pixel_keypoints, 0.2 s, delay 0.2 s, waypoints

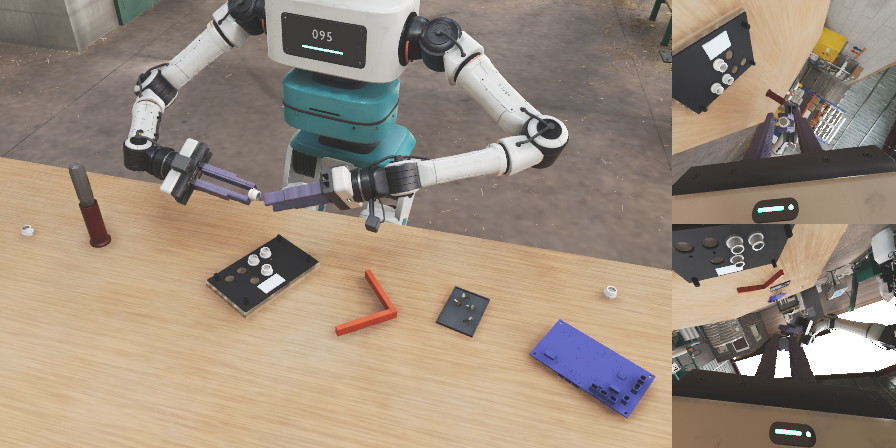R -182 -63 1169, 92 33 -19, 38 -87 31, 19. L -123 -44 1142, -96 17 23, -26 -22 -94, 35. Base. Camera 893, 1 -77 -64

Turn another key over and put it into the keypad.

R362426500411458501415445495 L495450500 B500500500
